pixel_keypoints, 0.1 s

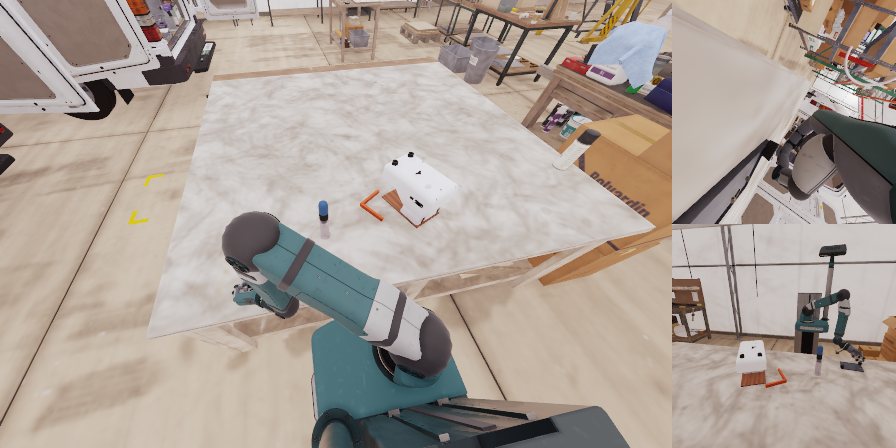R -328 204 803, -43 -46 78, -87 44 -21, 0, tips 18 41 106, 19 53 107, 7 45 63. Base. Camera 800, 0 -59 -80

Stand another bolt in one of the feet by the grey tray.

R412620502t501503499i501496498m500500501 B500500500
